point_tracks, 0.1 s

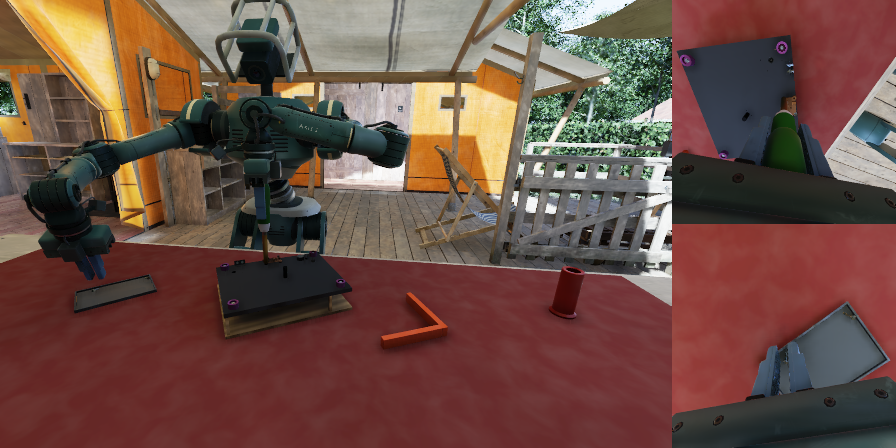R -551 113 708, -10 80 59, 97 -6 24, 12. L -168 -29 708, -1 95 30, -7 -30 95, 34. Base. Camera 370, 2 -95 -30
0: (73.3, 231.0, 0.638)
1: (86.3, 273.0, 0.704)
2: (102.3, 271.6, 0.712)
10: (258.3, 156.9, 0.672)
11: (263.5, 207.3, 0.734)
12: (259.8, 213.5, 0.682)
base: (0.000, 0.000, 0.000)

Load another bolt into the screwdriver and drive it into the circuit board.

0: (73.3, 232.1, 0.637)
1: (86.5, 273.9, 0.704)
2: (102.4, 272.6, 0.712)
10: (258.4, 158.8, 0.673)
11: (262.5, 210.8, 0.718)
12: (261.2, 213.2, 0.699)
